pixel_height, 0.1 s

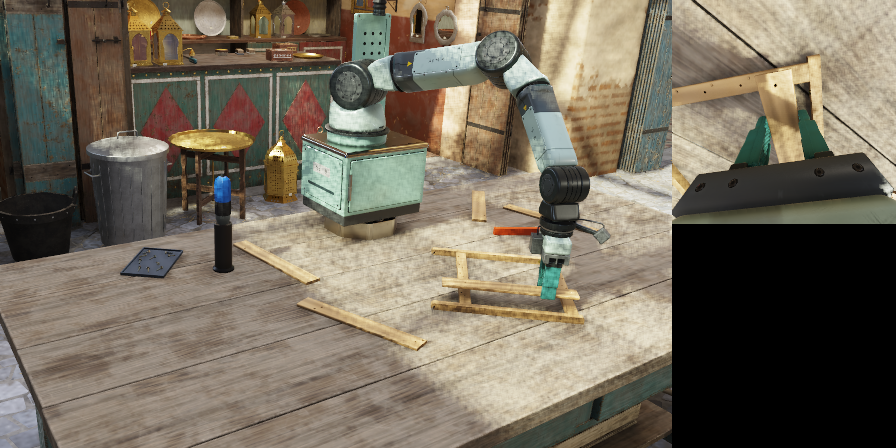R 461 599 1296, 0 100 0, -13 0 -99, 39. Camera 645, 2 35 94, 100 -4 0

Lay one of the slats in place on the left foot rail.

R545290041500500500491
